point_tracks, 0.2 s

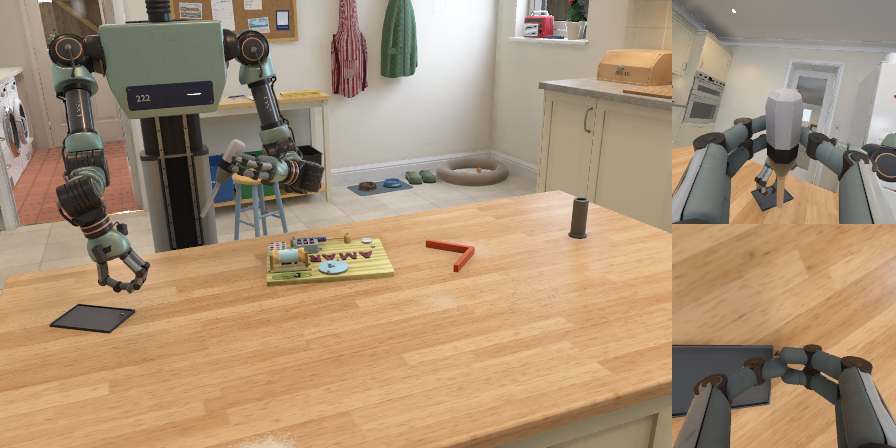R -446 145 1304, 32 86 40, 94 -25 -21, 0, tips 0 -6 128, 12 4 130, -12 4 130. L -239 -146 1367, -72 -10 -68, -59 -42 69, 27, tips 0 22 144, 12 -23 146, -12 -23 146. Base. Camera 617, -4 -94 -34
0: (105.3, 242.6, 1.256)
1: (127.2, 290.1, 1.306)
2: (135.2, 288.0, 1.301)
3: (0.000, -0.006, 0.128)
4: (0.012, 0.004, 0.130)
5: (-0.012, 0.004, 0.130)
10: (272.4, 168.0, 1.449)
11: (226.1, 155.7, 1.383)
12: (235.8, 162.9, 1.351)
13: (0.000, 0.022, 0.144)
14: (0.012, -0.023, 0.146)
15: (-0.012, -0.023, 0.146)
base: (0.000, 0.000, 0.000)

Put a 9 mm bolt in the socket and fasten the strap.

0: (108.5, 239.7, 1.265)
1: (135.0, 284.4, 1.320)
2: (141.6, 283.2, 1.311)
3: (0.000, -0.004, 0.127)
4: (0.012, 0.003, 0.129)
5: (-0.012, 0.003, 0.129)
10: (272.2, 167.8, 1.449)
11: (227.4, 156.5, 1.378)
12: (234.1, 161.5, 1.356)
13: (0.000, -0.009, 0.128)
14: (0.012, 0.004, 0.136)
15: (-0.012, 0.002, 0.137)
